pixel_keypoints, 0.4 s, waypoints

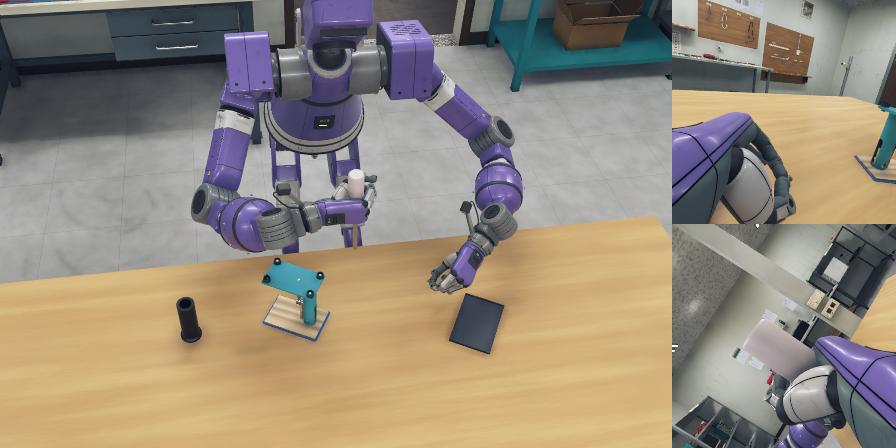R 70 -94 1472, 51 -67 54, 86 36 -36, 0, tips 35 63 103, 20 37 69, 6 36 68, -9 32 63. L 218 142 1662, -75 52 41, 8 -55 83, 0, tips 18 -41 105, 19 -53 107, 6 -45 63, -10 -43 56. Base. Camera 1362, 3 -69 -72

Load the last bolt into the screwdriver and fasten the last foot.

R545475502565412501574416501t499502499i502509488m500510489r499509493 L633546512583569490585577490t500495498i501506497m500500500r500502502 B500500500
